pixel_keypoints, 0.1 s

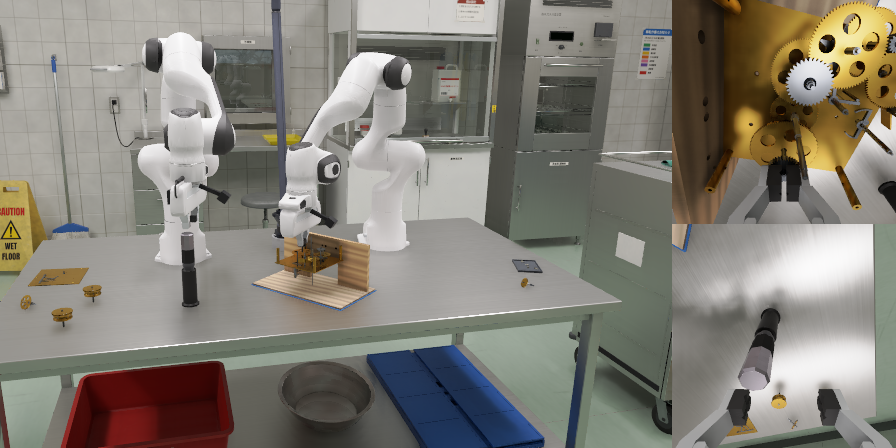R -381 -9 1587, -1 96 26, -7 26 -96, 52. L -99 50 1793, 0 97 25, -39 23 -89, 3. Camera 663, 2 -96 -26

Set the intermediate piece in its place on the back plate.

R352426500 L467465497464526497468522501
